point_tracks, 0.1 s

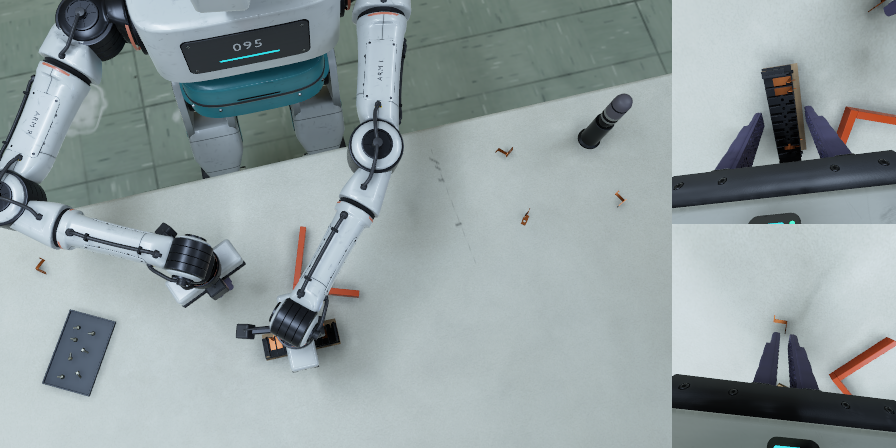R -220 122 1240, 2 27 96, 80 -58 14, 14. L -67 224 1235, -1 28 96, -22 -94 27, 64. Base. Camera 1278, 1 -28 -96
0: (207.7, 274.6, 1.124)
1: (213.9, 291.5, 1.237)
2: (228.3, 281.1, 1.242)
10: (297.4, 332.0, 1.120)
11: (295.9, 317.9, 1.246)
12: (304.9, 361.2, 1.223)
base: (0.000, 0.000, 0.000)

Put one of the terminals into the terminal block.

0: (208.6, 275.0, 1.127)
1: (214.7, 291.8, 1.240)
2: (229.1, 281.4, 1.245)
